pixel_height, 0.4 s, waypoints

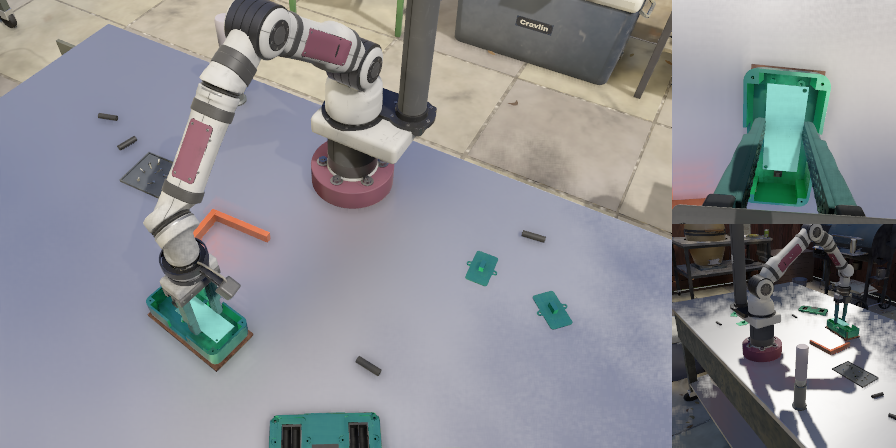R -224 878 531, 1 100 1, -63 1 -78, 38. Camera 936, -1 77 64, 100 1 0

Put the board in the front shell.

R206321040500500500490
